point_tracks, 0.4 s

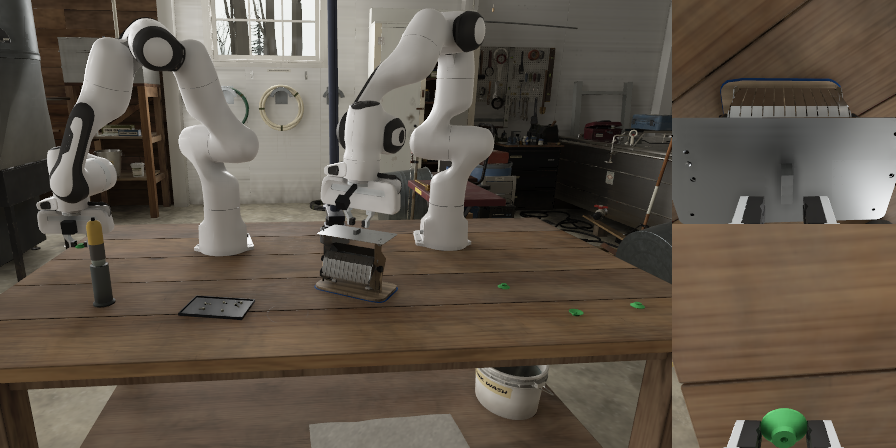R -752 56 1359, -1 95 32, 100 0 2, 29. L 56 -7 1143, -4 96 28, -88 -16 44, 24. Camera 473, 1 -96 -27
0: (72.1, 202.8, 1.320)
1: (71.0, 241.9, 1.358)
2: (87.7, 242.0, 1.359)
10: (360.2, 172.2, 1.109)
11: (349.5, 218.8, 1.152)
12: (365.7, 221.7, 1.133)

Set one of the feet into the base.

0: (92.1, 198.6, 1.274)
1: (97.4, 235.9, 1.334)
2: (110.7, 236.5, 1.328)
10: (386.8, 161.8, 1.085)
11: (355.6, 200.0, 1.134)
12: (374.1, 210.4, 1.125)
